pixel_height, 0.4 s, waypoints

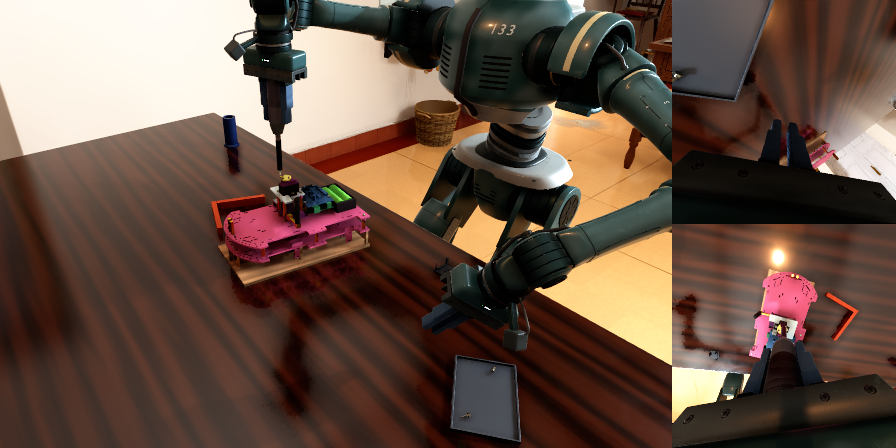R -111 332 961, 0 100 -1, -85 0 53, 31. L 155 563 635, -58 77 27, -81 -58 -8, 10. Base. Camera 634, 0 51 86, 100 0 0

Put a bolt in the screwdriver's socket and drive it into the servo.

R277114303500500500469 L444349064524444467500
